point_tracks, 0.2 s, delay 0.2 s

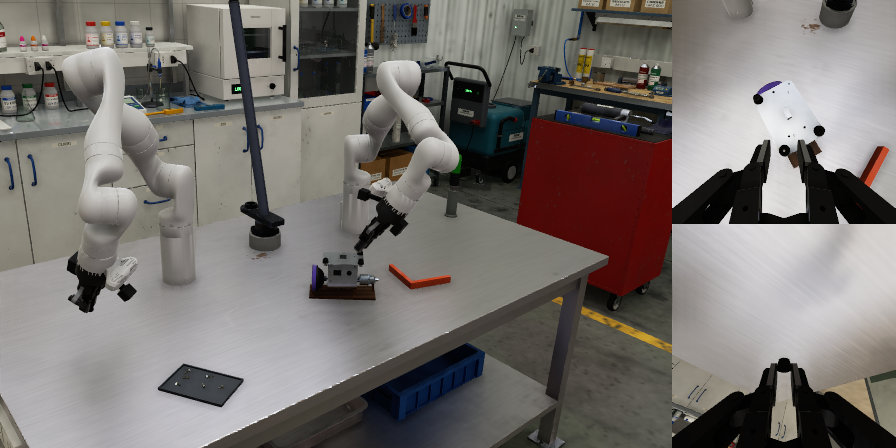R -547 169 1397, -37 66 65, -33 56 -76, 15. L 76 47 1649, -53 68 50, 48 -25 84, 31. Camera 804, 4 -93 -36
0: (94.3, 266.2, 1.319)
1: (92.4, 294.4, 1.411)
2: (82.4, 304.8, 1.384)
10: (390.5, 209.3, 1.589)
11: (368.1, 238.4, 1.671)
12: (359.6, 243.7, 1.628)

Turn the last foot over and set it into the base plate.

0: (132.1, 255.7, 1.328)
1: (134.4, 280.5, 1.429)
2: (130.0, 287.6, 1.416)
10: (403.9, 204.1, 1.604)
11: (370.0, 229.6, 1.667)
12: (364.2, 231.4, 1.620)
